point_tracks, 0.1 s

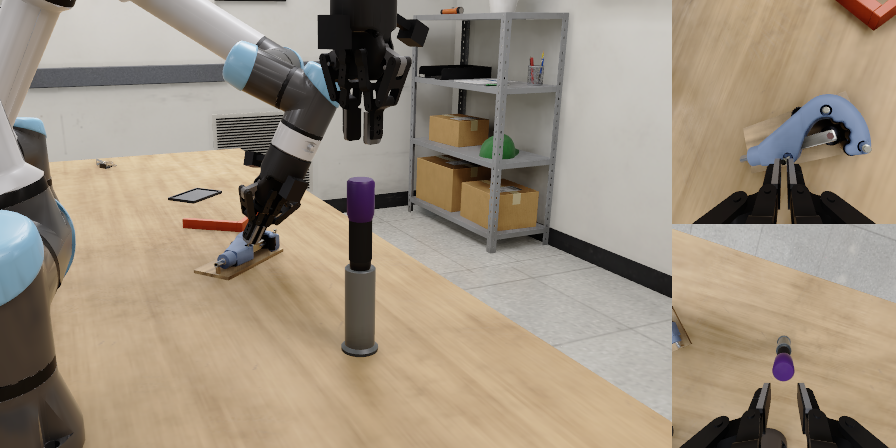R 31 -121 779, 0 96 29, 64 22 -74, 28. L -139 10 1143, -43 87 23, 66 14 73, 6. Camera 1163, 0 -96 -29
0: (362.4, 12.5, 0.744)
1: (347.9, 117.7, 0.797)
2: (375.5, 122.0, 0.761)
10: (283.4, 166.6, 1.116)
11: (259.9, 229.6, 1.153)
12: (248.7, 227.6, 1.134)

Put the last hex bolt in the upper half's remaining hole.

10: (283.3, 168.4, 1.116)
11: (258.7, 231.2, 1.151)
12: (249.9, 229.7, 1.136)
